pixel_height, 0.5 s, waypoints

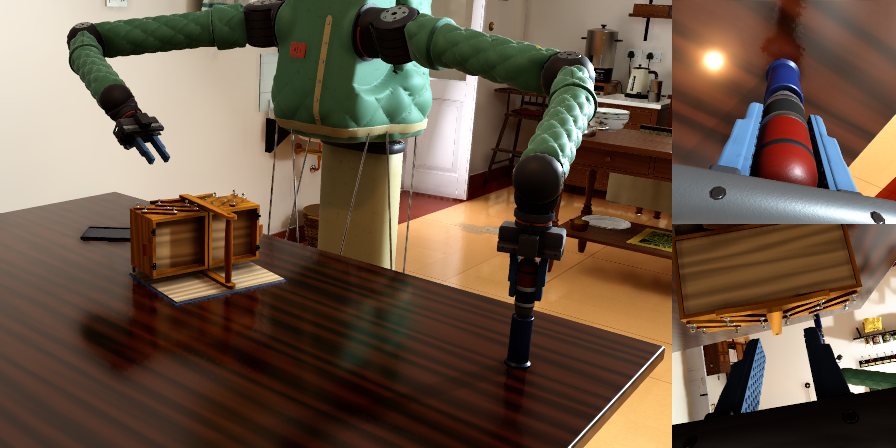R -415 394 1923, 61 56 -56, 68 0 74, 33. L 368 490 1357, 1 100 0, 93 -1 -38, 35. Camera 631, 1 27 96, 100 -5 0

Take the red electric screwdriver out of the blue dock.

R157156238 L524291141500500501490
